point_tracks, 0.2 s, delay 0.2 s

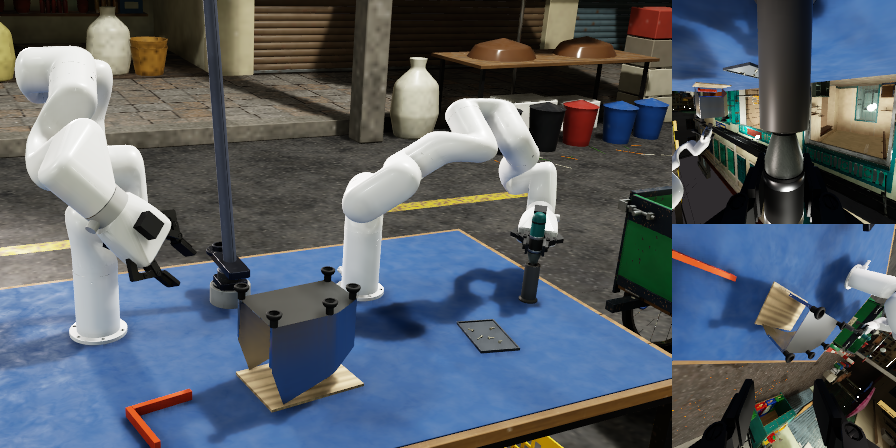R -284 68 1447, 60 60 53, 34 -79 52, 58. L 506 55 2081, -28 47 -84, 96 14 -24, 34. Camera 882, 5 -94 -34
0: (124.2, 220.7, 1.384)
1: (164.3, 280.1, 1.427)
2: (183.7, 244.1, 1.468)
10: (537.8, 222.2, 2.181)
11: (545.4, 246.1, 2.074)
12: (523.6, 243.0, 2.087)

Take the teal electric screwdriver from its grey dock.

0: (141.8, 200.8, 1.394)
1: (180.9, 262.6, 1.424)
2: (193.8, 232.2, 1.482)
10: (541.9, 192.9, 2.152)
11: (542.8, 214.7, 2.050)
12: (534.6, 213.6, 2.054)
